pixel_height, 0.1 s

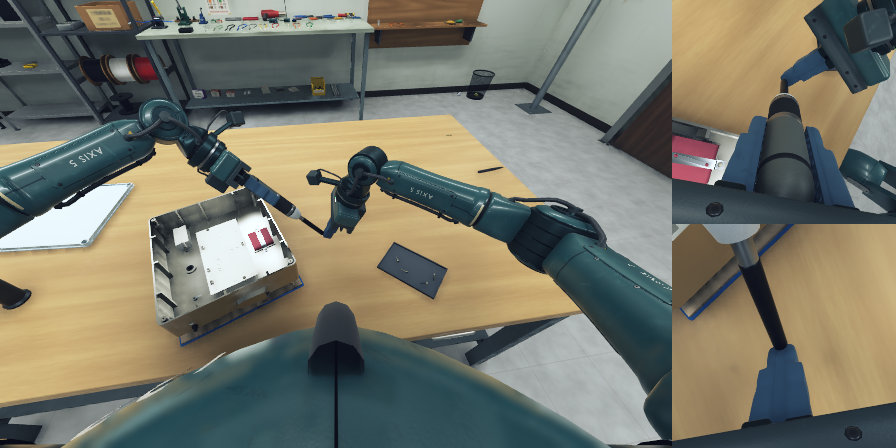R -18 457 383, -38 93 0, -1 0 100, 0. L -139 338 380, 65 76 1, 50 -41 -76, 29. Base. Head 0 48. Camera 531, 0 74 67, 100 0 0

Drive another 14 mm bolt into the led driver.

R328231074500500500501 L269196194500500500486 B500500500
